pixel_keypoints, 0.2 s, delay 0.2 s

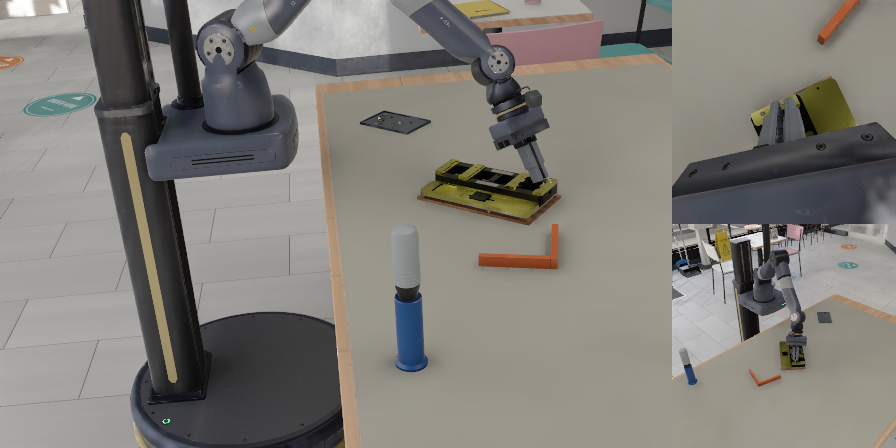R 385 -94 1688, 40 92 4, -74 35 -58, 6. Base. Camera 763, -8 -89 -44

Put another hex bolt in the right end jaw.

R676340501703425500697429502 B500500500
